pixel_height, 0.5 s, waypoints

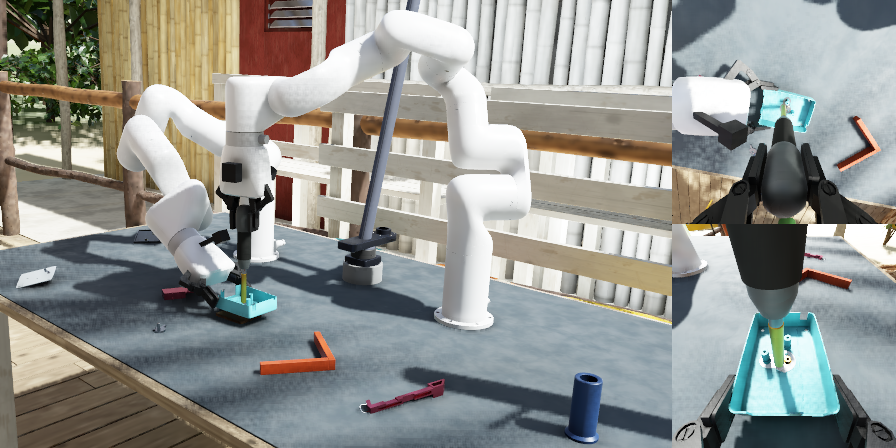R -210 476 1371, 68 50 -54, -63 1 -78, 85. L -176 305 1350, 0 100 0, 90 0 -44, 35. Camera 518, 1 22 97, 100 -4 0

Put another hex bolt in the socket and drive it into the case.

R228293041500501501489 L245221205500500500465
